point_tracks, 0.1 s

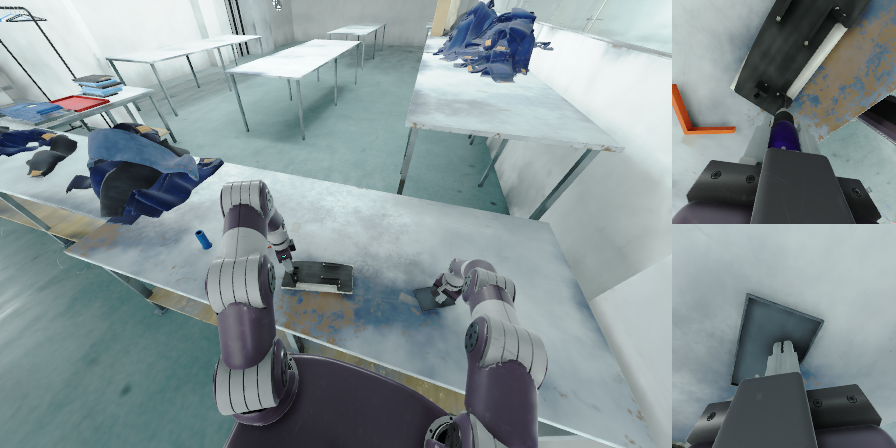R 435 311 935, 0 70 71, 65 54 -53, 2. L -190 157 888, 7 70 71, 34 65 -68, 36. Base. Camera 900, 0 -70 -71
0: (449.7, 282.9, 0.850)
1: (436.9, 295.7, 0.941)
2: (441.6, 299.5, 0.929)
10: (279.8, 243.1, 0.803)
11: (288.6, 268.1, 0.869)
12: (285.8, 257.2, 0.907)
base: (0.000, 0.000, 0.000)

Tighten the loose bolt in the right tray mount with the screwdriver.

0: (449.7, 282.9, 0.850)
1: (437.1, 295.9, 0.941)
2: (441.4, 299.3, 0.930)
10: (274.9, 243.7, 0.804)
11: (284.7, 264.9, 0.882)
12: (283.8, 261.1, 0.896)
